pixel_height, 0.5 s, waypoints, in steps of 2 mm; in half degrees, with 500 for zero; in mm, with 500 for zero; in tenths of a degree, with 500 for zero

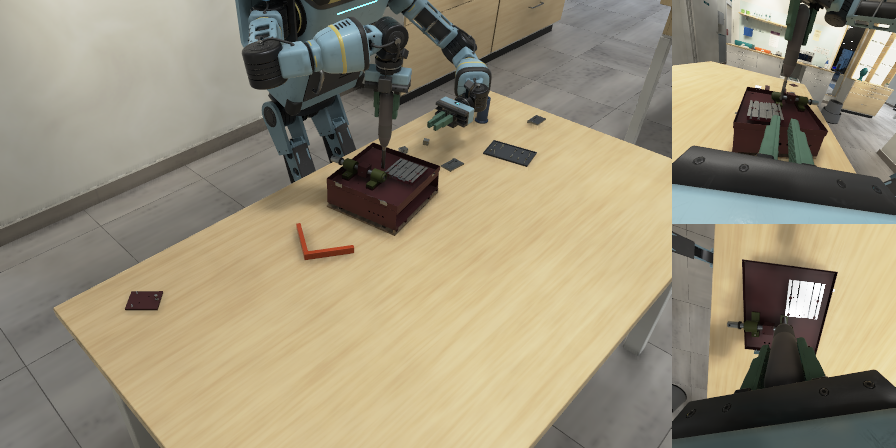R 130 723 1382, 0 100 0, 96 0 -28, 36. L 288 844 1536, -72 8 -69, -69 -1 72, 13. Base. Camera 1768, 0 62 78, 100 0 0

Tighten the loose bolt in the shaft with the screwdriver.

R385114519500500500464 L433124462500500500500 B500500500
